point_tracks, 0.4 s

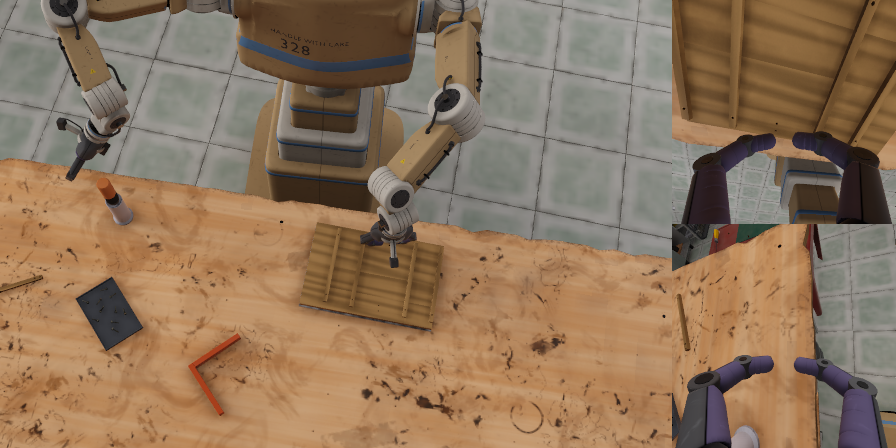R -632 -132 1852, -56 50 66, 16 -71 68, 20, tips 0 -19 130, 0 18 131. L 119 44 1789, -3 27 96, -100 6 -5, 16, tips 0 17 130, 0 -16 130. Base. Camera 1742, 2 -37 -93
0: (91.0, 139.9, 1.774)
1: (70.2, 174.1, 1.839)
2: (76.7, 163.0, 1.866)
3: (0.000, -0.019, 0.130)
4: (0.000, 0.018, 0.131)
10: (391.1, 228.3, 1.674)
11: (378.1, 242.3, 1.789)
12: (393.5, 241.4, 1.790)
13: (0.000, 0.017, 0.130)
14: (0.000, -0.016, 0.130)
base: (0.000, 0.000, 0.000)

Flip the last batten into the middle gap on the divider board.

0: (91.0, 140.0, 1.774)
1: (70.2, 174.2, 1.838)
2: (76.7, 163.1, 1.866)
10: (391.2, 228.4, 1.674)
11: (378.1, 242.3, 1.789)
12: (393.7, 241.4, 1.790)
base: (-0.011, -0.115, 0.148)
